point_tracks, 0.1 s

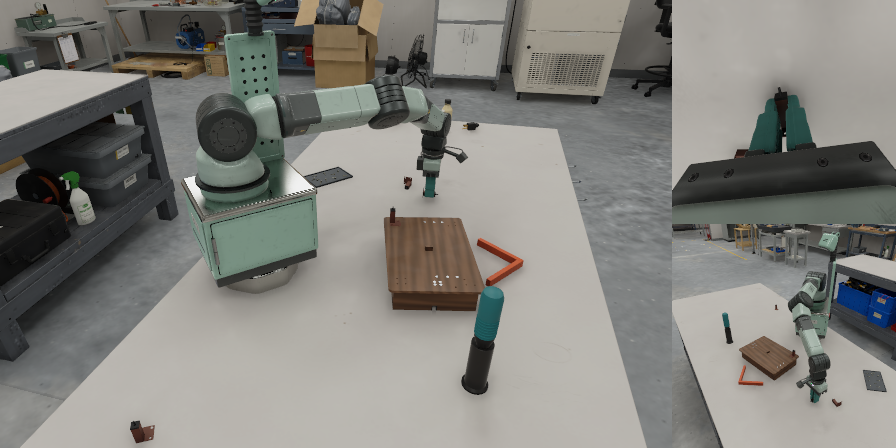R 297 -102 1447, 3 85 52, -25 51 -82, 12. Camera 697, -2 -85 -52
0: (431.9, 155.7, 1.384)
1: (429.2, 188.7, 1.460)
2: (428.4, 193.2, 1.434)

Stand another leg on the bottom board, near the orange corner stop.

0: (430.7, 149.4, 1.362)
1: (427.8, 183.5, 1.436)
2: (427.1, 187.3, 1.414)
